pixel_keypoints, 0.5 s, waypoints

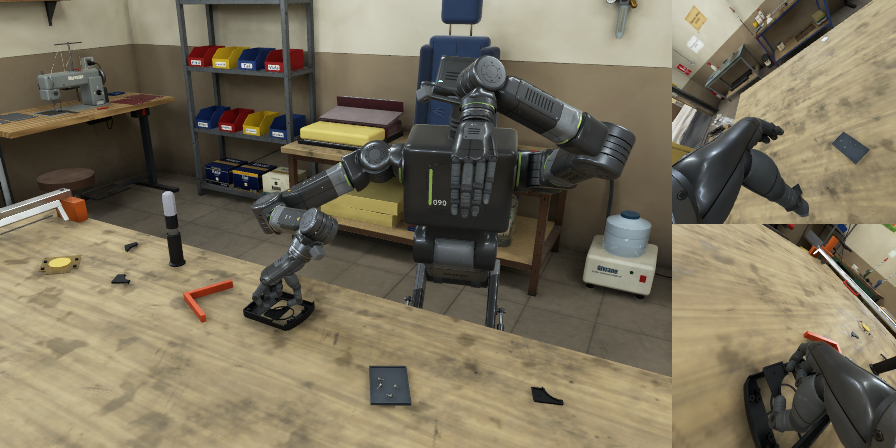R -136 203 1334, 2 95 32, -98 8 -17, 24, tips 16 20 107, 17 74 108, 6 45 64, -10 43 57, -22 42 51. L 229 -49 1018, 2 92 39, 27 -38 88, 96, tips 15 12 123, 21 -106 124, 4 -106 125, -13 -107 122, -28 -104 102. Base. Camera 734, -2 -92 -39

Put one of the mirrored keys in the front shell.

R444566514452633510440635513t500502499i500498499m500500500r500500500l499500500 L628363500 B500500500
